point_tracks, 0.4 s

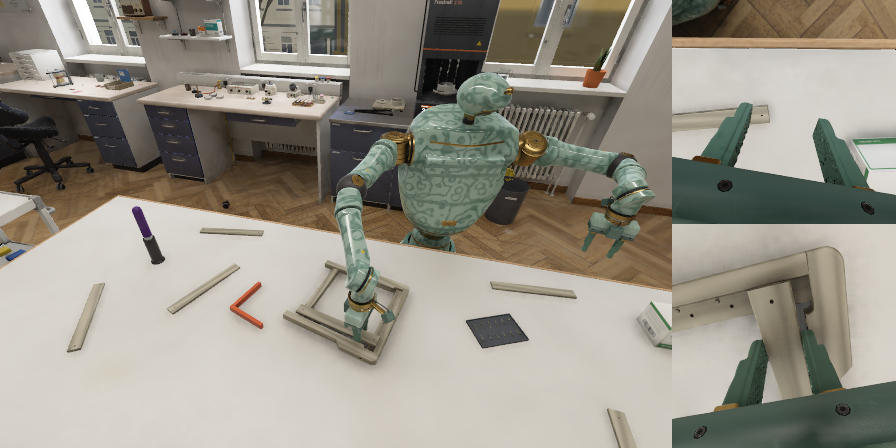R 70 307 911, 3 82 57, -47 52 -72, 33. L 842 85 1033, 0 82 58, 88 28 -39, 58. Base. Camera 823, 0 -81 -58
0: (360.3, 302.3, 0.843)
1: (363.4, 324.2, 0.930)
2: (355.7, 338.2, 0.892)
10: (615.7, 218.8, 0.964)
11: (611.3, 253.3, 1.019)
12: (582.5, 245.8, 1.048)
base: (0.000, 0.000, 0.000)

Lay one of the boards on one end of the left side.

0: (360.4, 302.7, 0.843)
1: (364.5, 322.5, 0.936)
2: (354.6, 340.6, 0.887)
10: (615.7, 218.9, 0.964)
11: (611.3, 253.3, 1.019)
12: (582.5, 245.9, 1.048)
base: (0.000, 0.000, 0.001)
